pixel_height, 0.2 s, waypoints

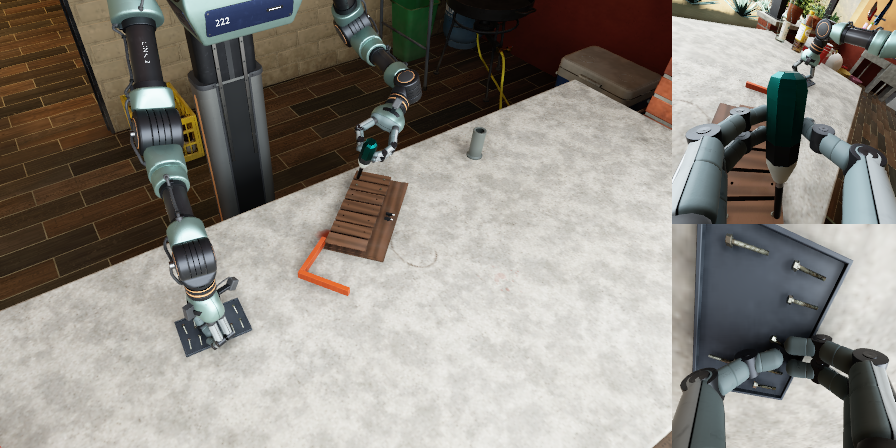R -269 960 619, -1 100 -9, 76 -5 -65, 1, tips 0 -10 130, 12 9 131, -12 9 131. L 82 786 1055, -47 29 -83, -87 -32 38, 27, tips 0 23 145, 12 -21 147, -12 -21 146. Base. Camera 964, 0 70 71, 100 0 0

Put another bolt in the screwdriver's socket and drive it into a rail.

R211337003500500500499t500504500i500495500m500495500 L368150179500500500485t500474489i500522492m500522491 B500500500
